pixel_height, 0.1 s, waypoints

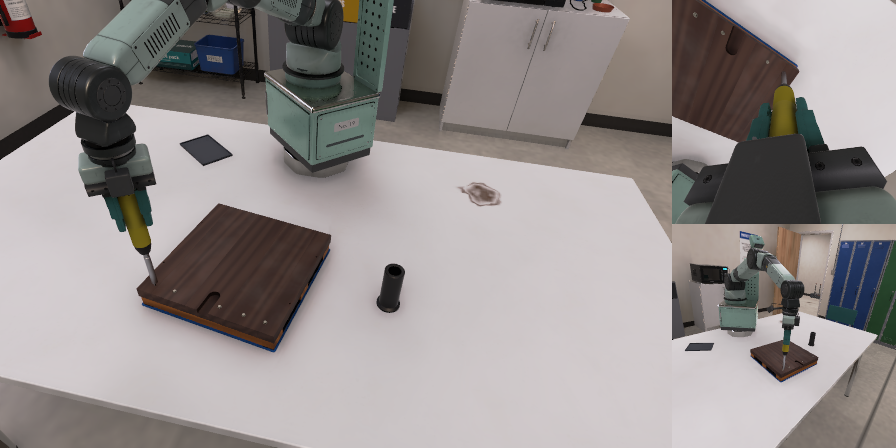R -309 468 546, 0 100 0, -91 0 -41, 30. Camera 684, 4 65 76, 100 -5 0

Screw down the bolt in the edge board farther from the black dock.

R133216218499529501470
